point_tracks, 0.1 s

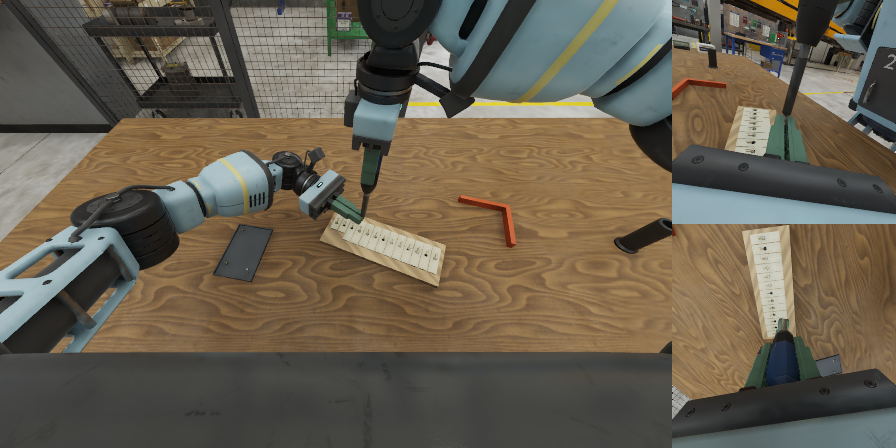R 57 -90 371, 0 57 82, -29 79 -55, 28. L 48 -16 488, 80 54 -25, -59 66 -47, 2. Base. Head 0 55. Camera 1265, 0 -57 -82
0: (382.4, 92.2, 0.272)
1: (372.4, 159.2, 0.384)
2: (366.5, 178.3, 0.357)
10: (314.0, 188.0, 0.518)
11: (354.2, 218.9, 0.483)
12: (359.8, 212.3, 0.494)
base: (0.000, 0.000, 0.000)
head: (-0.001, 0.959)

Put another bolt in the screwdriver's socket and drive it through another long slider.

0: (381.8, 95.7, 0.275)
1: (370.7, 166.3, 0.379)
2: (368.2, 174.2, 0.368)
10: (314.2, 187.6, 0.517)
11: (354.2, 218.8, 0.480)
12: (360.5, 211.3, 0.491)
